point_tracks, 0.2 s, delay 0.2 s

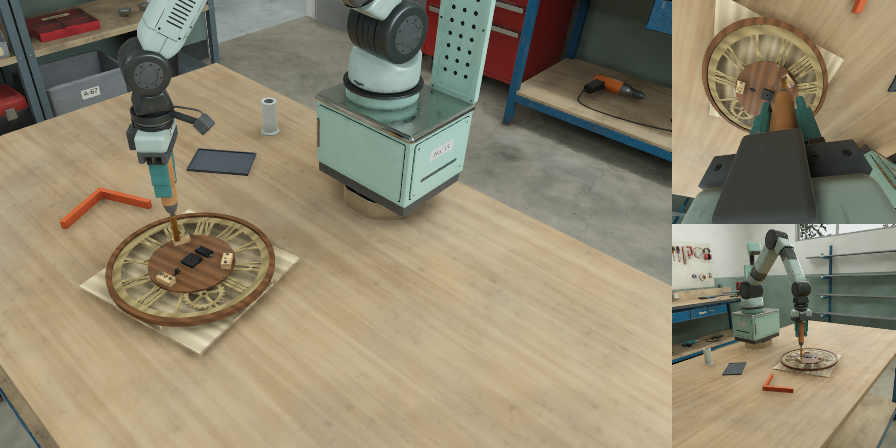R -305 -72 1082, -3 78 63, -3 -63 78, 34. Camera 791, 2 -79 -62
0: (153.9, 123.6, 1.007)
1: (161.6, 191.5, 1.061)
2: (167.4, 174.1, 1.103)

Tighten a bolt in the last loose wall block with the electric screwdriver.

0: (153.9, 122.9, 1.011)
1: (163.3, 185.7, 1.076)
2: (165.3, 179.3, 1.092)
